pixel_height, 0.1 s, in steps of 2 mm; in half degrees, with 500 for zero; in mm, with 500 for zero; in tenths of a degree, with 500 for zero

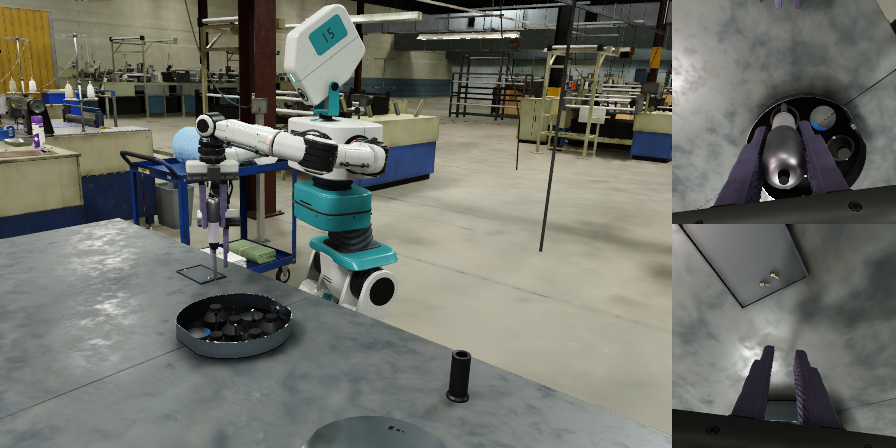R -343 575 1582, 7 91 -41, 99 -1 17, 23. L -315 393 1395, -1 100 0, 95 1 32, 36. Base. Camera 1409, 1 27 96, 100 -3 0

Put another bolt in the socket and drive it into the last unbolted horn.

R216261415522538500495 L208231498500500501465 B500500500
